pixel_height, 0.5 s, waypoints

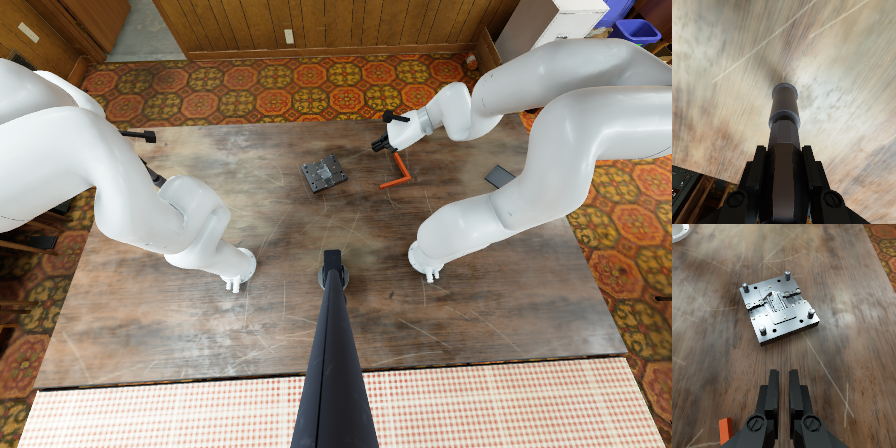R 152 632 543, -77 64 -4, -5 0 100, 8. L -635 600 436, -6 100 -2, 47 1 -88, 29. Camera 782, 0 93 36, 100 0 0

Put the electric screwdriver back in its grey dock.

R378144150500500500501 L137164180501500500527
